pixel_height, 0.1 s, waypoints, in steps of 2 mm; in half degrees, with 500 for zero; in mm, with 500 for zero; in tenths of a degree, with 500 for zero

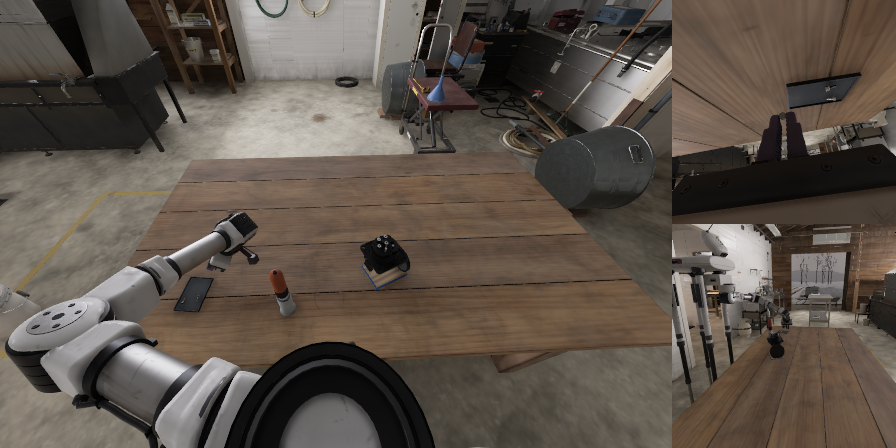R -393 650 410, -65 76 -3, 5 0 -100, 8. Base. Camera 1480, 0 75 67, 100 0 0

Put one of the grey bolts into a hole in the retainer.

R239245427501544477492 B500499500
